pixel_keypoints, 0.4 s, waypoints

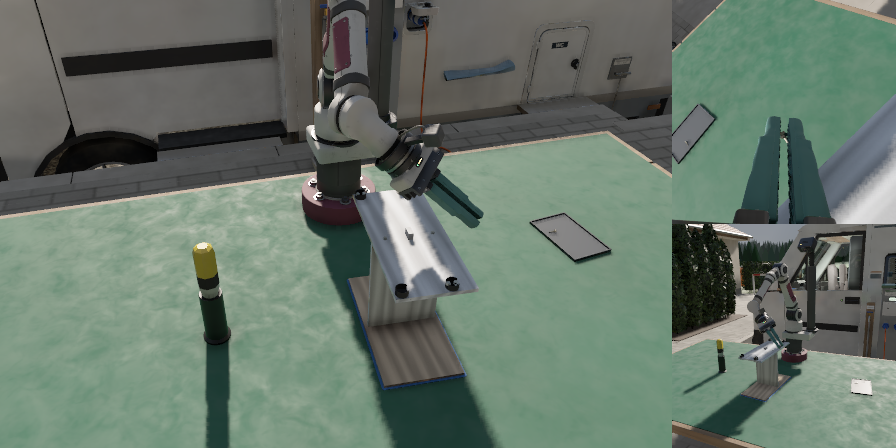R 210 -11 887, 77 59 25, -48 79 -38, 6. Camera 745, 0 -81 -58

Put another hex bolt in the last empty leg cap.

R531443488600512424591527431
